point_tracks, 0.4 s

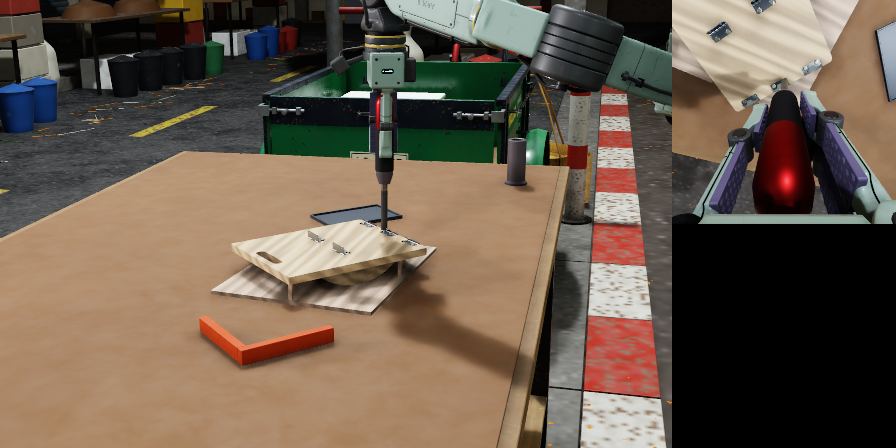R 78 -129 1482, 1 96 29, -4 -29 96, 29. Base. Camera 483, -2 -96 -28
0: (384.2, 67.1, 1.448)
1: (384.9, 145.8, 1.458)
2: (382.2, 139.5, 1.505)
base: (0.000, 0.000, 0.000)

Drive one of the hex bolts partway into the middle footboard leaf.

0: (383.9, 71.3, 1.449)
1: (384.1, 148.9, 1.466)
2: (382.2, 144.5, 1.500)
